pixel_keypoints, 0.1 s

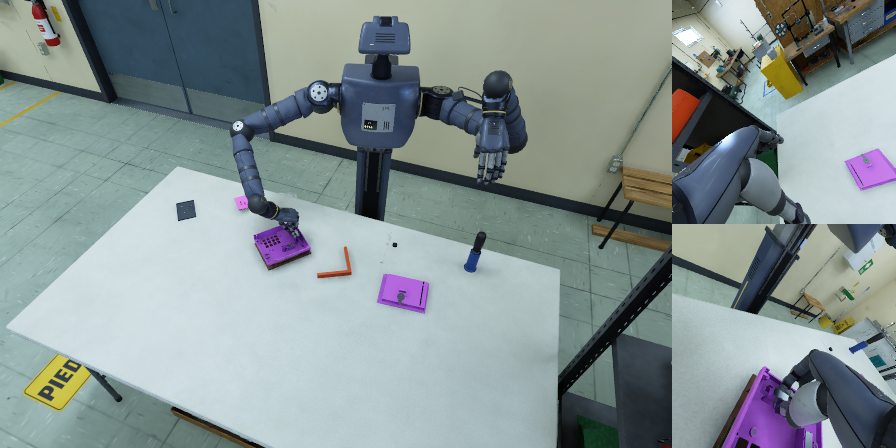R -184 18 1695, 8 70 71, 90 -36 26, 0, tips 15 36 124, 16 57 125, 6 45 63, -10 43 56, -22 42 51. L 404 -160 1174, 0 70 72, 10 -71 70, 96, tips 15 12 123, 21 -106 124, 4 -106 125, -13 -107 122, -28 -104 102. Base. Camera 2042, 0 -70 -71

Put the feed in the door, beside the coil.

R450473501451507499458503501t502511496i502488496m500500500r500500500l500500500 L652359500 B500500500
